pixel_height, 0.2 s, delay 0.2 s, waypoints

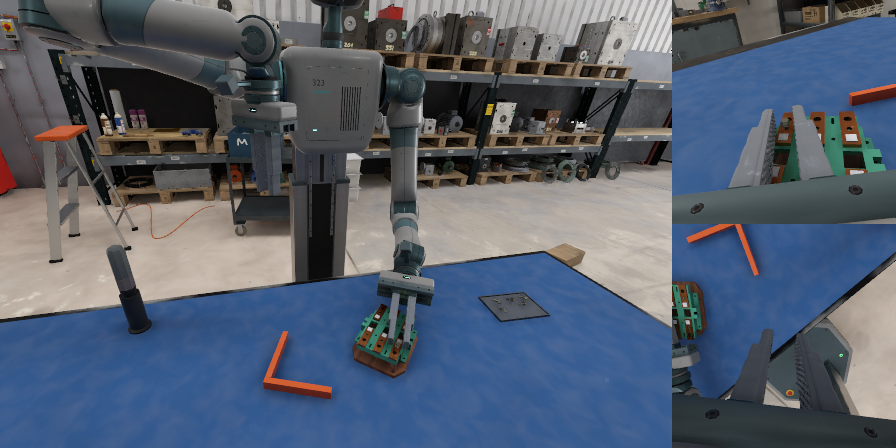R -132 213 600, 1 100 0, -82 0 58, 24. L 148 485 462, -26 20 -94, -96 0 27, 20. Base. Camera 551, 2 44 90, 100 -4 0

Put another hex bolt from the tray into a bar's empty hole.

R268186338 L404326093508497507500 B500500500
